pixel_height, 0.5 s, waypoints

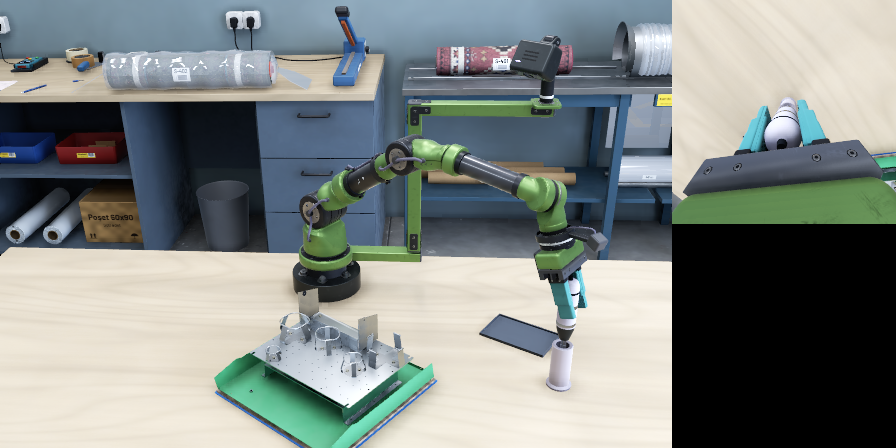R 413 724 1143, 25 94 -23, -67 0 -74, 38. Camera 907, -2 42 91, 100 4 0

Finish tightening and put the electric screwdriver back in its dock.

R570317157500500500516
